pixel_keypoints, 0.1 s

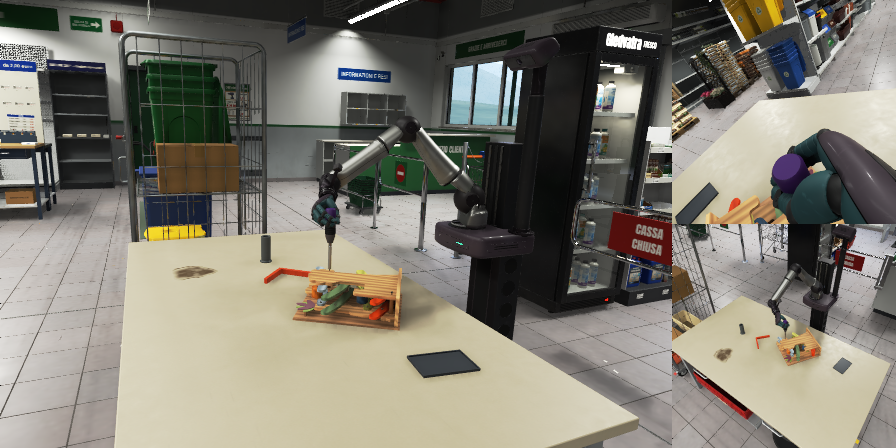R -2 -7 1487, 52 65 -56, -80 12 -59, 0, tips 17 42 122, 23 54 123, 6 55 123, -10 44 56, -22 42 51. Base. Camera 573, 3 -98 -22

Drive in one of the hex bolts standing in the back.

R480462501501496501496497501t501516493i498492497m499493496r500500500l501499500
